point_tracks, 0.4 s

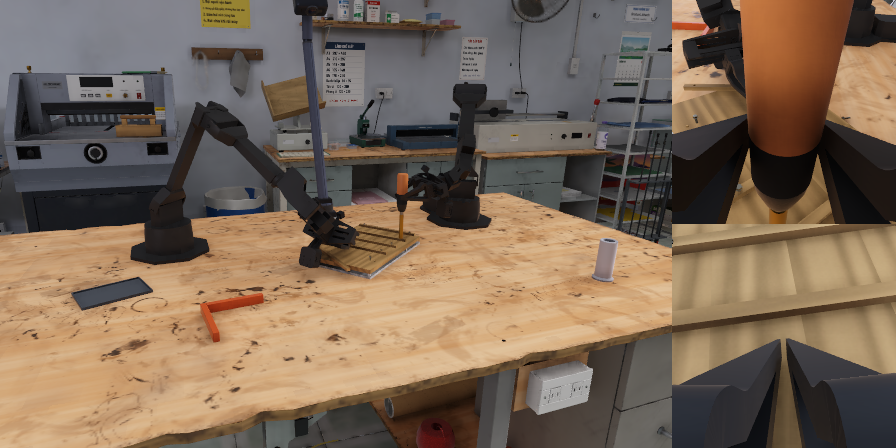R 27 61 1292, 44 47 77, 80 18 -57, 3. L 183 -75 1347, -89 39 -24, -36 -27 89, 30. Camera 1230, 1 -96 -29
0: (324.4, 224.9, 1.200)
1: (341.6, 244.9, 1.298)
2: (348.5, 246.7, 1.285)
10: (437.4, 180.1, 1.375)
11: (396.8, 193.9, 1.369)
12: (405.4, 197.9, 1.324)

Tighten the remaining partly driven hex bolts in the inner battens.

10: (437.7, 179.2, 1.375)
11: (398.0, 193.2, 1.363)
12: (404.9, 196.4, 1.328)
